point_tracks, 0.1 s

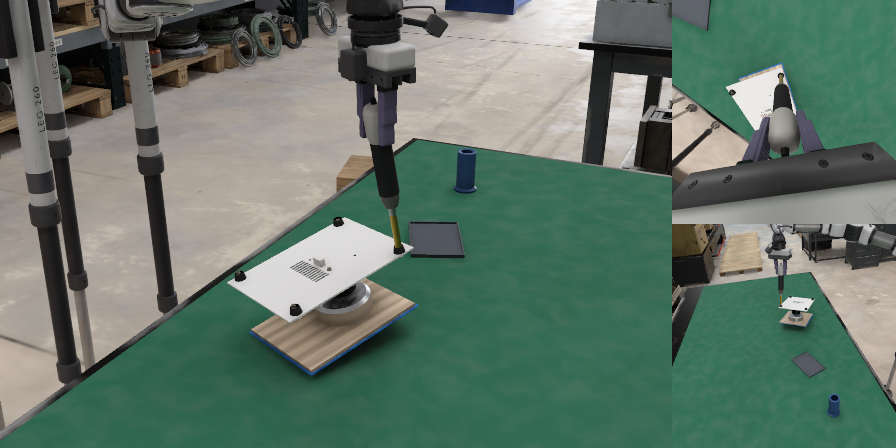R 54 -122 1135, 3 92 39, 53 32 -79, 34. Base. Camera 670, -1 -92 -40
0: (374.6, 40.2, 1.088)
1: (364.5, 126.2, 1.156)
2: (387.6, 135.8, 1.114)
base: (0.000, 0.000, 0.000)

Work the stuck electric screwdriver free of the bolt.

0: (375.1, 34.7, 1.086)
1: (369.8, 123.7, 1.142)
2: (378.4, 127.4, 1.126)
